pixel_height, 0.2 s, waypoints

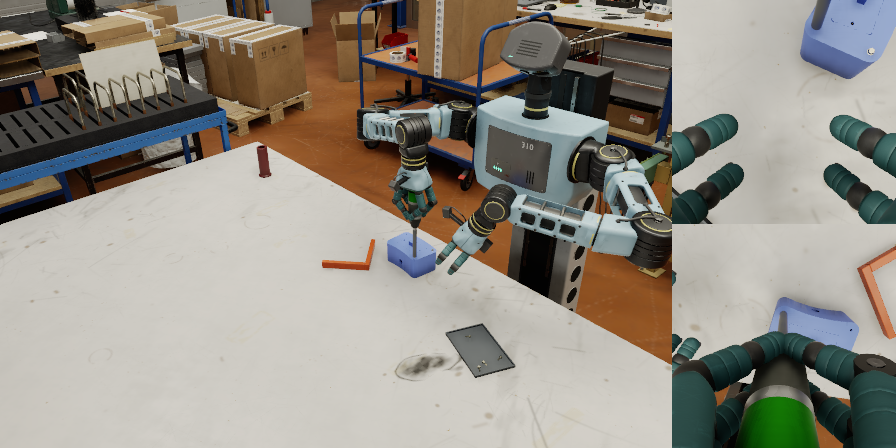R 153 735 1276, 2 100 1, -75 1 66, 0, tips 20 -5 125, 19 5 126, -19 11 129, -19 -15 130. L 231 823 1186, -41 87 28, 57 0 82, 54, tips 19 35 118, 19 -35 118, -19 -35 117, -19 35 118. Base. Camera 929, -3 51 86, 100 6 0

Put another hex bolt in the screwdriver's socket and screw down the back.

R413219180506500499500t498514491i500473481m500466475r500537474 L448261105500500500501t500501500i500500499m500500500r500501500 B500500500
